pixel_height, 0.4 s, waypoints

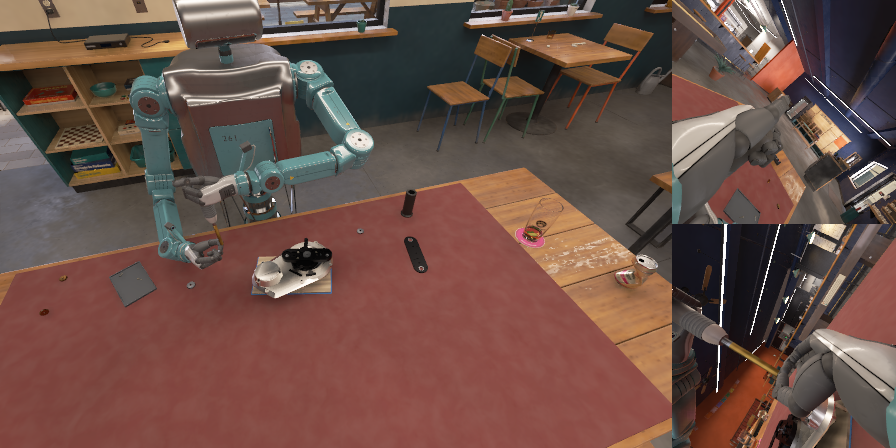R -319 691 596, 91 -32 25, 24 -5 -97, 0, tips 18 40 106, 19 53 107, 6 45 63. L -386 481 609, -98 -5 19, 19 -1 98, 0, tips 65 -95 79, 22 -34 67, 5 -32 64. Base. Camera 850, 0 71 70, 100 -1 0

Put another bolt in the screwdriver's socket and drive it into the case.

R223244159500478500500t501504498i501496497m500500501 L177184369500500499500t499499500i500498494m500496494
